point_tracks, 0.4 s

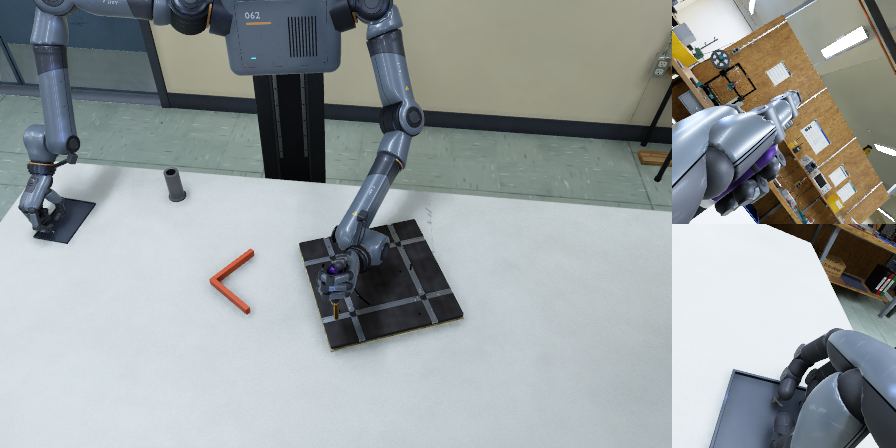R -729 3 1470, 21 75 62, -48 63 -61, 2, tips 17 33 108, 25 60 109, 6 43 74, -13 40 66. L -54 105 1142, -92 7 -39, -37 -51 78, 0, tips 70 -94 79, 25 -48 85, 6 -36 74, -13 -39 74. Base. Camera 1087, 0 -69 -73
0: (28.8, 187.6, 1.395)
1: (57.2, 221.6, 1.477)
2: (50.5, 227.1, 1.463)
3: (0.017, 0.033, 0.108)
4: (0.025, 0.060, 0.109)
5: (0.006, 0.043, 0.074)
6: (-0.013, 0.040, 0.066)
10: (361.6, 269.1, 1.189)
11: (306.4, 272.2, 1.150)
12: (309.6, 278.0, 1.135)
13: (0.070, -0.094, 0.079)
14: (0.025, -0.048, 0.085)
15: (0.006, -0.036, 0.074)
16: (-0.013, -0.039, 0.074)
base: (0.000, 0.000, 0.000)

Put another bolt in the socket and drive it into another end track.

0: (28.7, 187.9, 1.395)
1: (57.2, 221.8, 1.477)
2: (50.5, 227.3, 1.463)
5: (0.006, 0.043, 0.075)
6: (-0.013, 0.040, 0.067)
10: (361.6, 271.1, 1.196)
11: (307.0, 274.2, 1.155)
12: (310.3, 280.1, 1.140)
13: (0.067, -0.095, 0.079)
14: (0.025, -0.046, 0.081)
15: (0.006, -0.036, 0.066)
16: (-0.013, -0.038, 0.067)
